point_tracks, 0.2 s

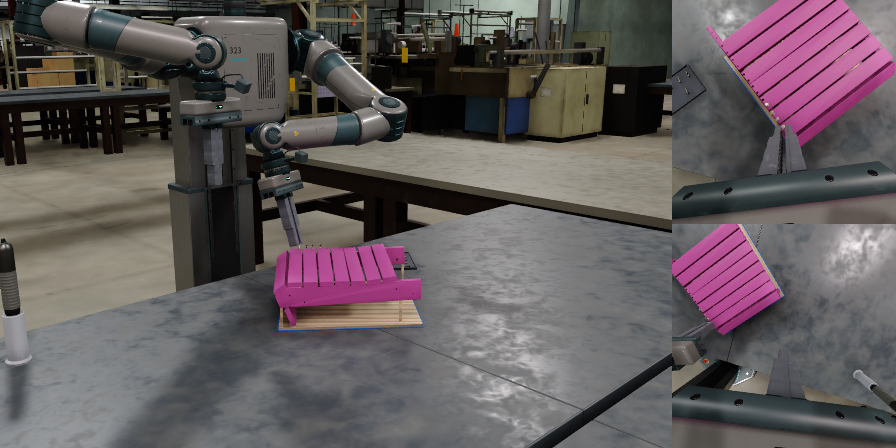R -253 -94 1485, 1 97 25, -61 20 -77, 0. L -100 40 1735, 24 96 10, -45 20 -87, 6. Base. Camera 582, -1 -97 -24
0: (210.9, 120.9, 1.455)
1: (217.7, 177.7, 1.493)
2: (210.6, 179.2, 1.477)
10: (282.0, 192.0, 1.722)
11: (291.7, 240.7, 1.723)
12: (297.0, 238.3, 1.746)
base: (0.000, 0.000, 0.000)

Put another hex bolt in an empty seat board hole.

0: (210.9, 120.9, 1.456)
1: (217.7, 177.6, 1.493)
2: (210.5, 179.2, 1.477)
10: (281.9, 193.5, 1.723)
11: (292.1, 241.8, 1.726)
12: (296.2, 240.0, 1.744)
